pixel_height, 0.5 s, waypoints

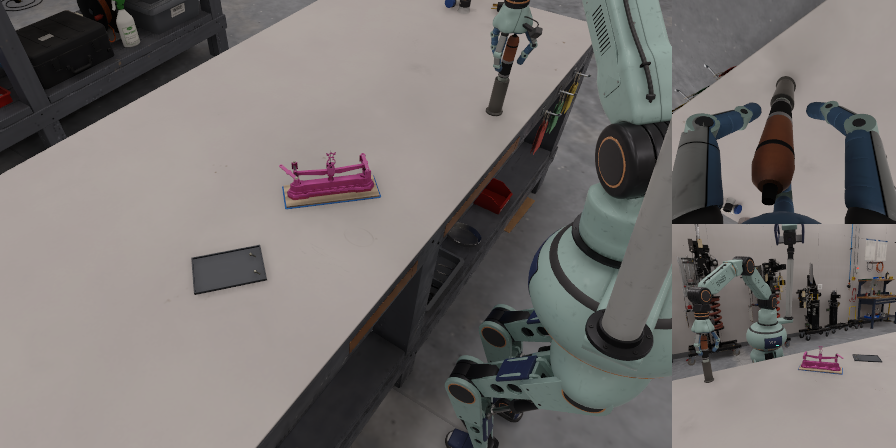R 444 673 1234, 6 100 3, -99 6 13, 59, tips 0 -38 146, 33 19 147, -33 18 146. Base. Camera 836, 0 73 69, 100 1 0

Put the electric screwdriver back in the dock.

R516016279500500500501t500500500i500500500m500500500 B500500500
